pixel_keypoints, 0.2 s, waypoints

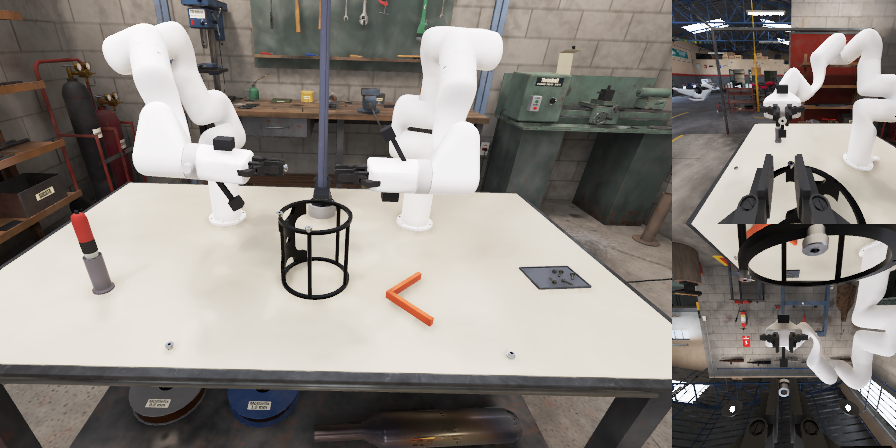R -137 -123 743, 100 7 4, -1 -47 88, 10. L 23 -109 752, -100 -3 -1, 1 -47 88, 21. Camera 559, 3 -88 -46

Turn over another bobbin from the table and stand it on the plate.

R399419512454424513454420501 L564427500509420500509429500
